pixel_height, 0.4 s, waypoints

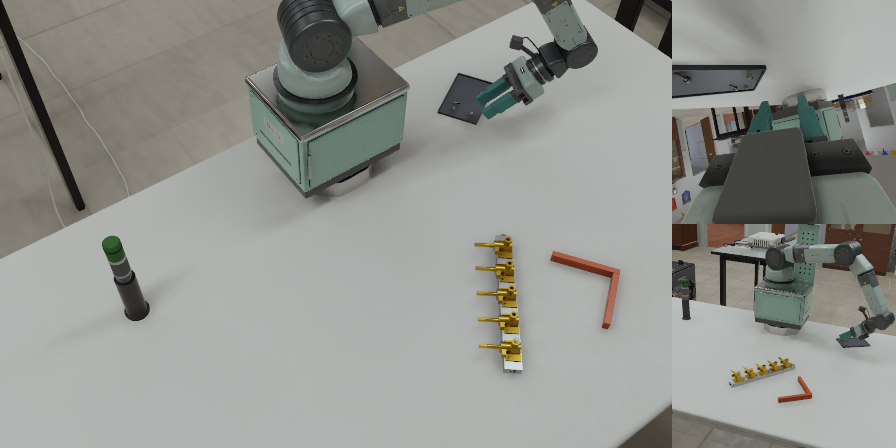R 330 1203 1268, -77 62 -15, 13 -8 -99, 38. Camera 1276, 0 79 61, 100 0 0

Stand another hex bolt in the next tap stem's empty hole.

R473101044508496508500
